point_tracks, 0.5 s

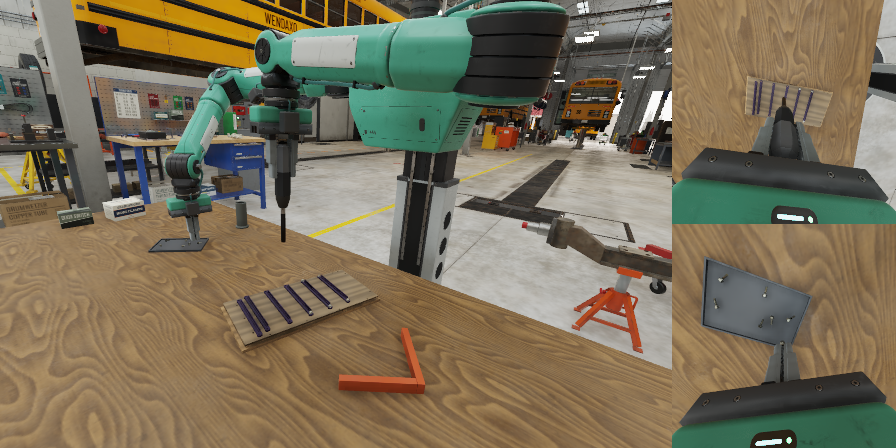R -427 36 907, -1 94 33, 80 -20 57, 2. L -109 -107 608, -4 95 32, 83 -15 54, 30. Base. Camera 1155, 4 -94 -33
0: (187.5, 196.4, 0.867)
1: (189.8, 235.8, 0.900)
2: (197.5, 234.2, 0.913)
10: (280.5, 107.0, 0.569)
11: (292.5, 169.7, 0.622)
12: (269.7, 171.0, 0.595)
base: (0.000, 0.000, 0.000)

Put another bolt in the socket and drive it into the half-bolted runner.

0: (188.2, 196.3, 0.817)
1: (203.2, 237.1, 0.850)
2: (207.1, 234.0, 0.868)
10: (280.5, 106.6, 0.569)
11: (290.2, 169.5, 0.618)
12: (272.1, 170.5, 0.596)
